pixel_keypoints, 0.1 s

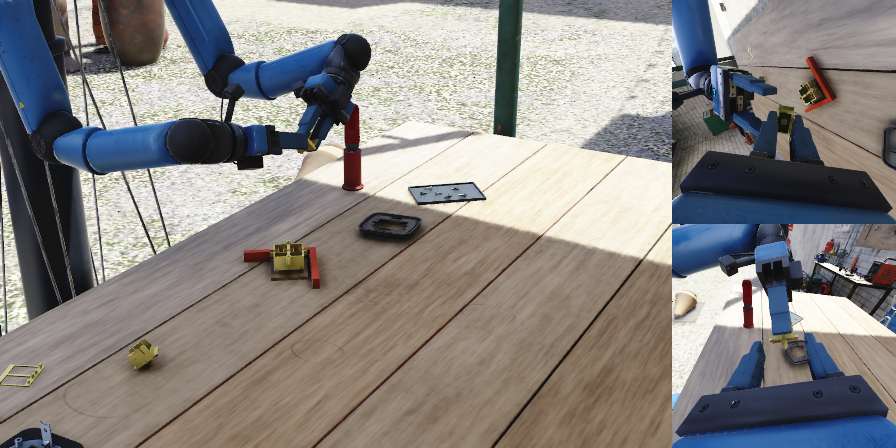R -86 -144 1699, 69 -4 73, 72 -9 -69, 56. L -53 -155 1736, -38 80 -46, 60 59 54, 21. Base. Camera 740, -2 -92 -39

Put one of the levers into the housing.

R398378496434384496462375496 L495302500475379497468368503 B500500500
